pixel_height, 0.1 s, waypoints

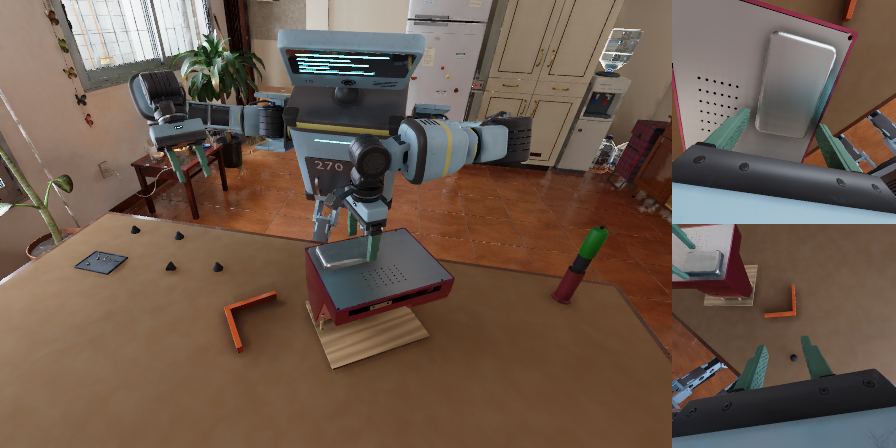R -323 336 704, 35 83 -43, -80 2 -60, 47. L 73 441 595, 1 100 1, -37 0 93, 92. Base. Camera 649, 2 55 83, 100 -3 0

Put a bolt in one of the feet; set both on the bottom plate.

R179174298501500501500 L361229244500501500500 B500500500
